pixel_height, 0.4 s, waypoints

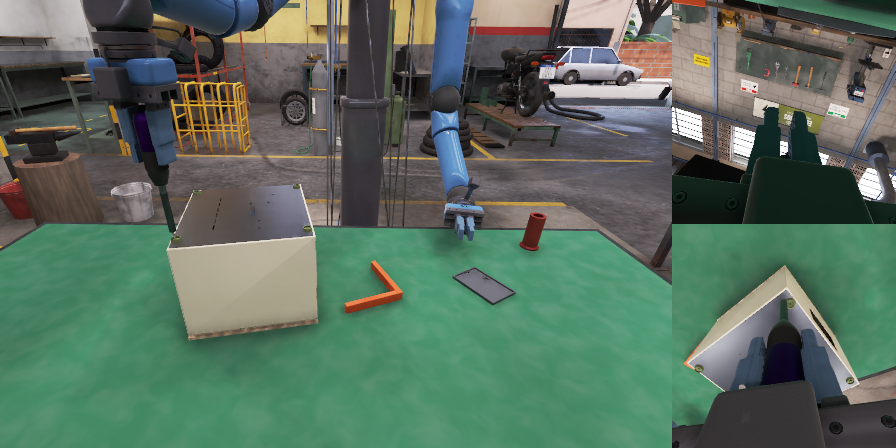R -259 139 481, 0 100 1, -96 0 27, 31. L 323 405 736, -25 0 -97, 97 0 -25, 12. Base. Camera 492, 0 46 89, 100 -1 0

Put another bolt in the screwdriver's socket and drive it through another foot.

R153152353500500500490 L465232087500500500500 B500500500
